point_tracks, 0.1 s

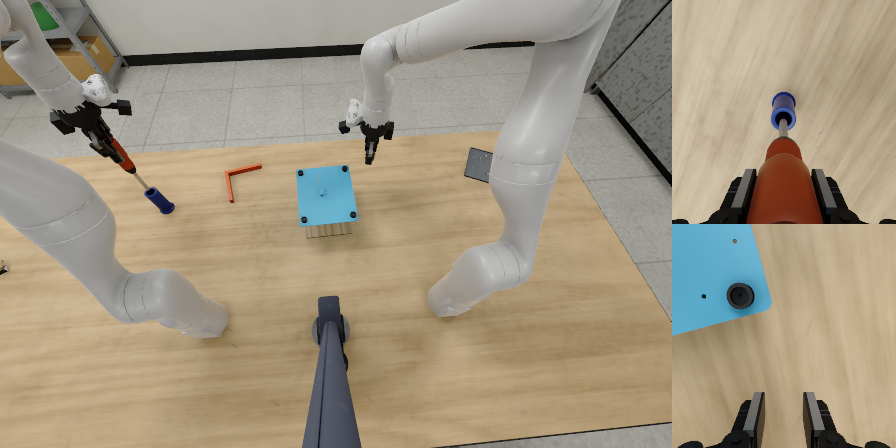R 104 -214 849, 0 47 88, 13 -87 47, 26. L -566 -189 701, -5 49 87, 48 77 -41, 37. Camera 807, 0 -47 -88
0: (373.3, 122.6, 0.743)
1: (368.0, 159.2, 0.838)
2: (369.2, 147.9, 0.860)
10: (76.7, 108.4, 0.596)
11: (114.3, 156.2, 0.689)
12: (110.8, 141.4, 0.712)

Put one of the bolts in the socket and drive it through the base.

0: (392.0, 120.5, 0.753)
1: (384.0, 154.7, 0.853)
2: (385.9, 147.9, 0.866)
10: (77.3, 91.4, 0.562)
11: (115.6, 139.3, 0.662)
12: (114.3, 133.9, 0.670)
